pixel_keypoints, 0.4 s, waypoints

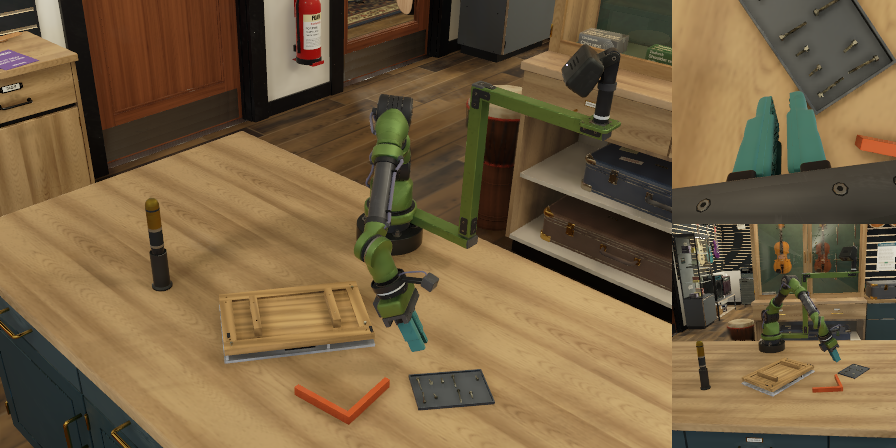R 161 231 1562, 42 85 33, -31 47 -83, 12. Camera 1051, 0 -87 -50

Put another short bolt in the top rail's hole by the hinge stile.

R574605484592683479582696483
